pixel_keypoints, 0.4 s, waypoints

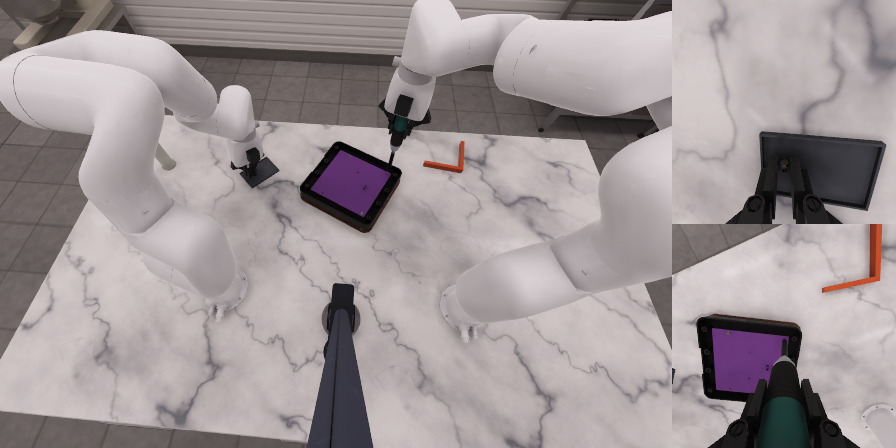R 170 -256 732, -1 45 89, 91 38 -18, 34. L -289 -182 929, -13 53 84, 75 -50 43, 13. Camera 787, 0 -44 -90

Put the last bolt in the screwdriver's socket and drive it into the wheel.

R574292499559351495567355503 L404378472417415477411420484
